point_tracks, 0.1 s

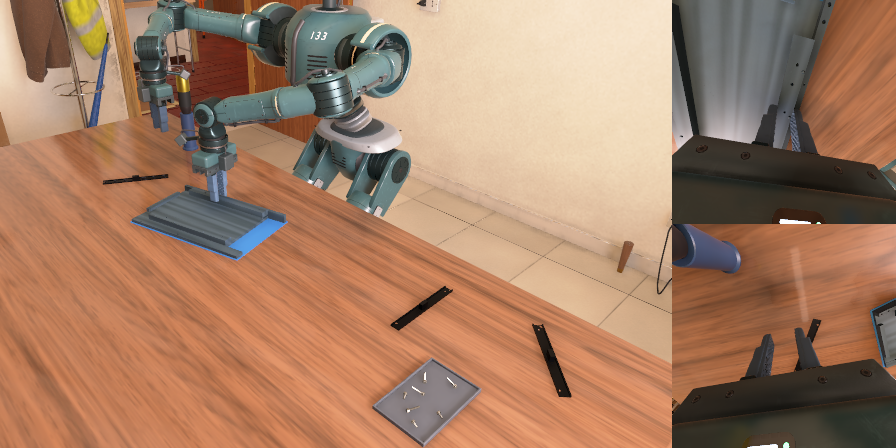R -486 -273 1514, -2 87 50, 68 38 -63, 30. L -291 -74 1350, -2 87 50, 49 -42 76, 20. Base. Camera 647, 2 -87 -50
0: (153.4, 81.4, 1.455)
1: (155.4, 122.2, 1.530)
2: (164.0, 127.0, 1.499)
10: (213.1, 147.6, 1.291)
11: (222.7, 190.0, 1.366)
12: (212.0, 196.2, 1.335)
base: (0.000, 0.000, 0.000)

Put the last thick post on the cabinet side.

0: (153.5, 81.4, 1.455)
1: (155.4, 122.2, 1.530)
2: (164.1, 126.9, 1.499)
10: (213.4, 147.8, 1.291)
11: (220.5, 191.5, 1.359)
12: (215.2, 194.7, 1.344)
